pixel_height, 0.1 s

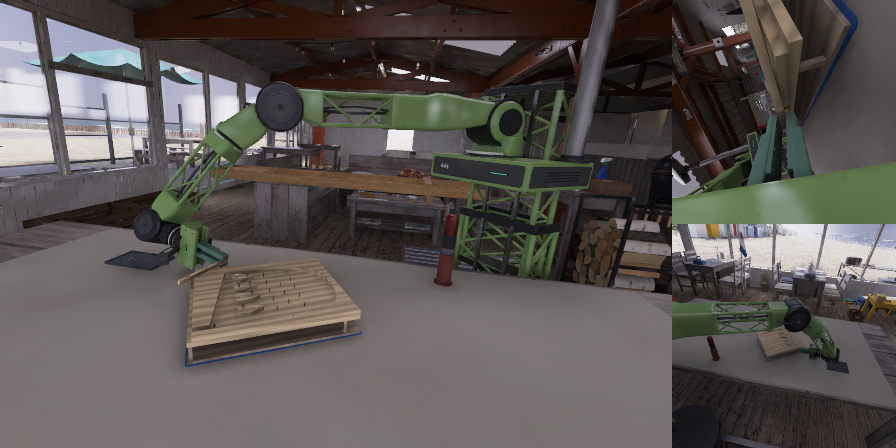R -257 325 777, 89 21 -40, -19 98 9, 8. Base. Camera 379, 1 26 96, 100 -5 0

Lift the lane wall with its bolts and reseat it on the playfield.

R226261054500500500492 B500500500
